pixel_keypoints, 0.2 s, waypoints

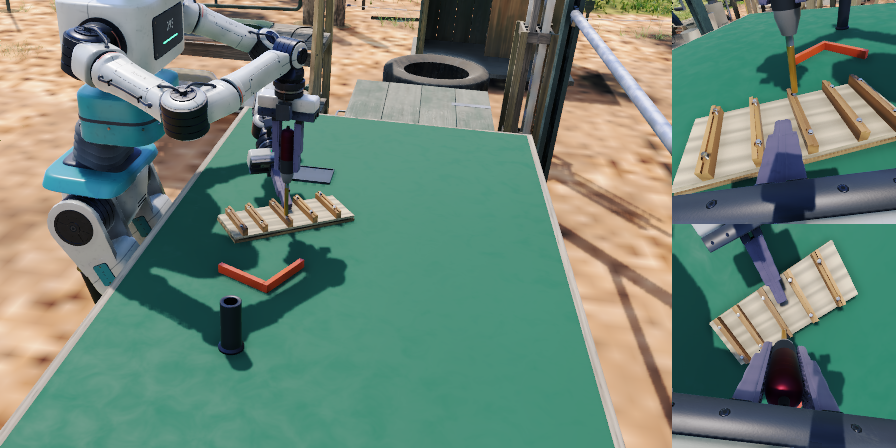R -111 -136 1662, -5 88 48, 97 16 -18, 33. L -121 -50 1794, 27 81 -52, -94 11 -32, 0. Base. Camera 1598, 6 -88 -47

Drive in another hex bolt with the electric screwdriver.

R453331498448404497456406500 L439417502447474504454473504
